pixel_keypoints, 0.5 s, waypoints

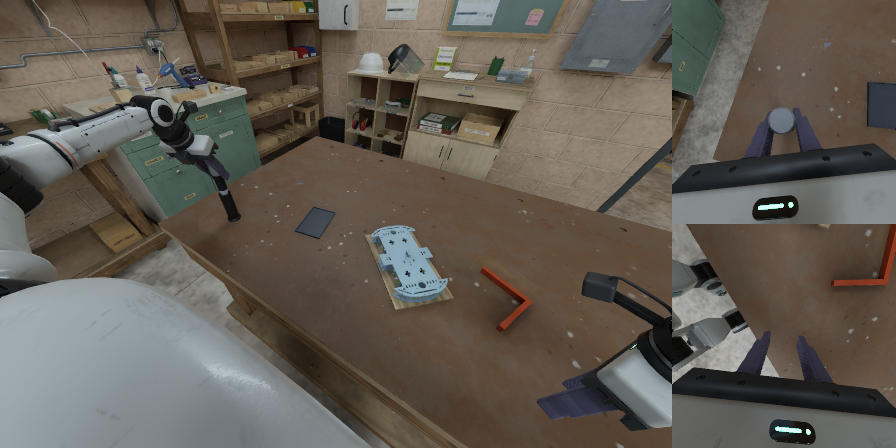R 344 262 337, 0 73 68, 93 -26 28, 50. L -384 -162 736, 8 33 94, 99 11 -12, 34. Base. Head 33 43. Camera 564, 0 -73 -68

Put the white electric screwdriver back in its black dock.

R798726499 L358388493389423495377422493 B500500500
